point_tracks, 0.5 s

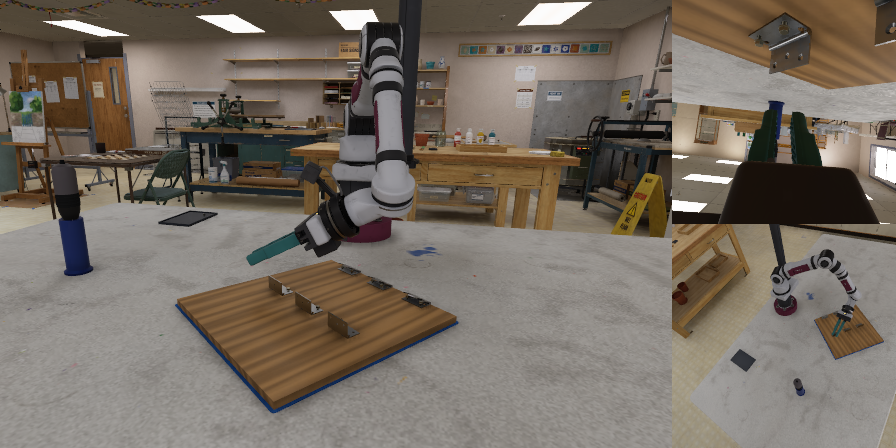R -127 52 666, -85 40 33, -24 27 -93, 12. Camera 295, 2 -97 -26
0: (319.1, 225.7, 0.626)
1: (261.1, 251.5, 0.681)
2: (253.0, 258.1, 0.651)

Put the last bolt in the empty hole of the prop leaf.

0: (255.8, 194.1, 0.681)
1: (223.9, 228.7, 0.757)
2: (212.0, 233.9, 0.730)
